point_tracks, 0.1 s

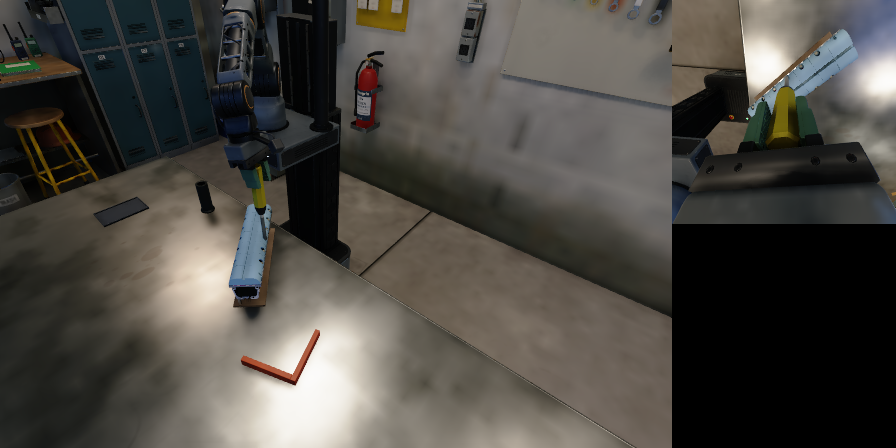R -188 -108 827, 16 83 53, -45 54 -71, 30. Base. Camera 1476, 2 -79 -62
0: (241.9, 129.9, 0.763)
1: (263.3, 173.9, 0.844)
2: (250.8, 183.1, 0.809)
base: (0.000, 0.000, 0.000)

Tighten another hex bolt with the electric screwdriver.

0: (242.2, 131.1, 0.764)
1: (261.6, 176.2, 0.840)
2: (252.9, 182.7, 0.816)
